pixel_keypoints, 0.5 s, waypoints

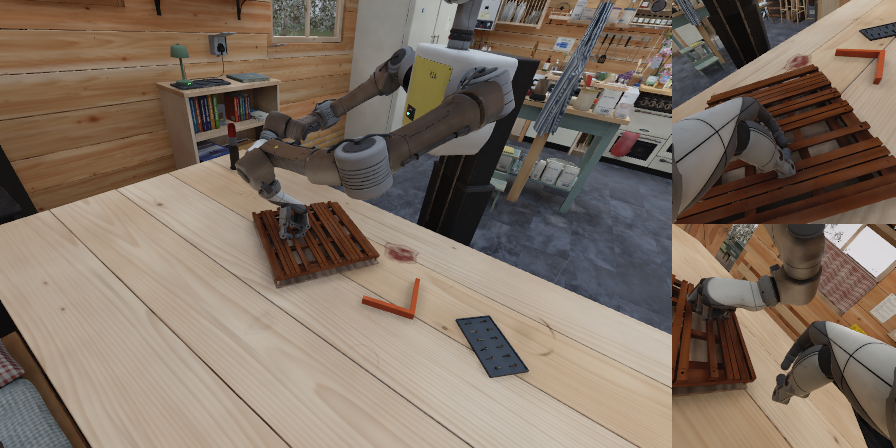R -262 -130 991, -28 94 22, -19 17 -97, 1, tips 18 38 122, 19 63 124, 7 47 80, -11 44 71. L -127 42 900, -4 97 24, -85 9 -52, 0, tips 18 -41 122, 19 -62 123, 7 -48 68, -11 -46 60. Base. Camera 605, 9 -82 -57

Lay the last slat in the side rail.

R427385500421439505417439495t500499500i500501500m500500500r500500500 L457461503453521503460520503t501492497i501508496m500500500r500501500 B500500500
